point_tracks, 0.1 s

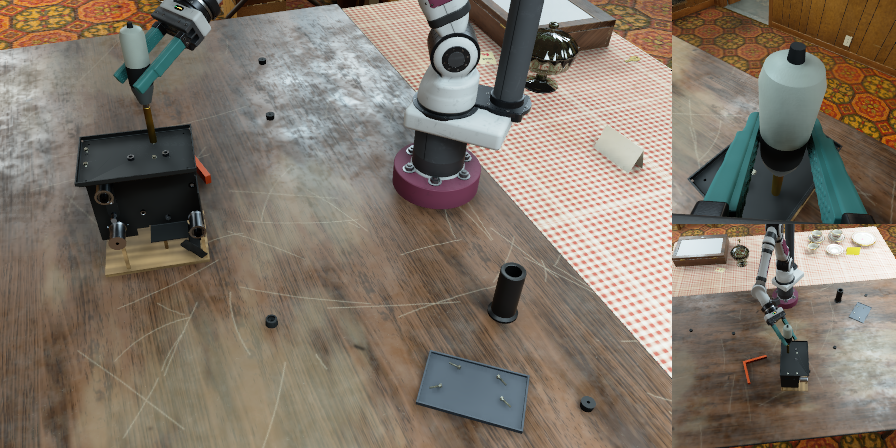R -305 -217 975, -57 79 -21, -77 -43 47, 37. Camera 795, 1 -75 -66
0: (181.5, 19.9, 1.000)
1: (143.6, 84.3, 0.962)
2: (120.0, 71.9, 0.988)

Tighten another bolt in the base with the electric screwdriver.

0: (181.5, 22.9, 1.003)
1: (136.1, 83.3, 0.973)
2: (127.7, 78.9, 0.982)
